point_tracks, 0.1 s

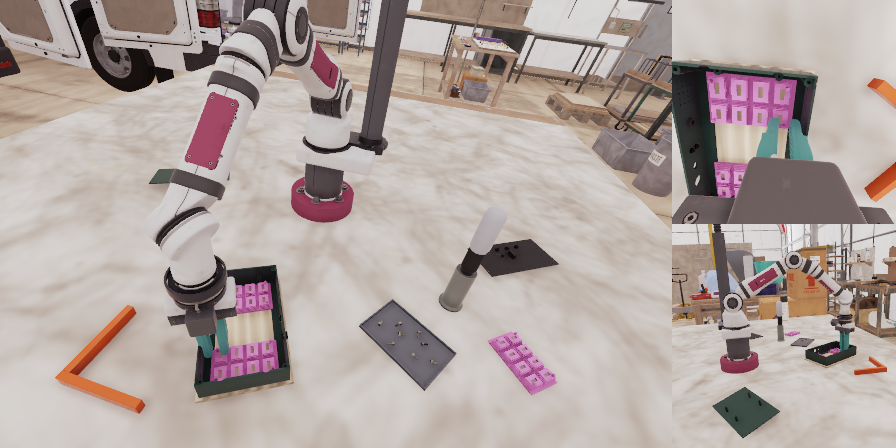R -186 191 480, -10 77 62, -96 8 -25, 12. Camera 1258, 10 -78 -62
0: (202.0, 298.2, 0.405)
1: (226.0, 344.6, 0.484)
2: (204.3, 348.2, 0.476)

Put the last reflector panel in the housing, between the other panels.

0: (201.4, 295.8, 0.402)
1: (225.6, 342.8, 0.481)
2: (203.8, 346.5, 0.473)
